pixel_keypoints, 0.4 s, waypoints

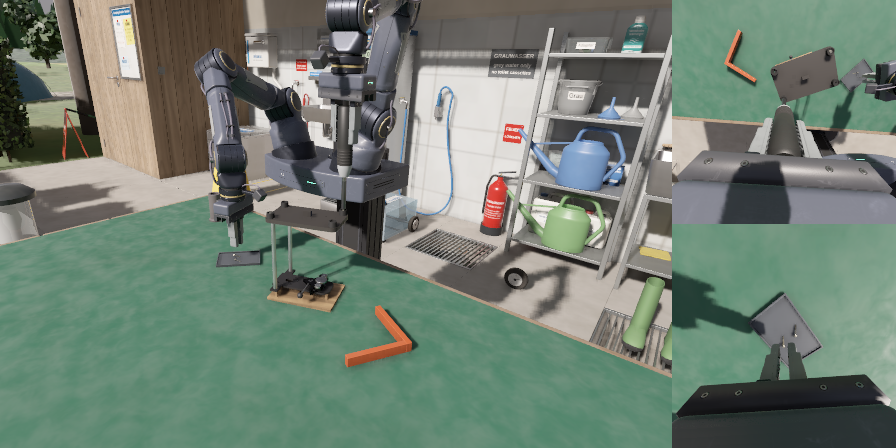R -267 45 1071, -2 92 38, -38 34 -86, 11. L 19 -178 810, -2 92 38, -75 -27 60, 33. Base. Camera 501, 3 -93 -37

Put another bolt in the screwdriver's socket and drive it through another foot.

R397461500 L510278502505370490512372514 B500500500
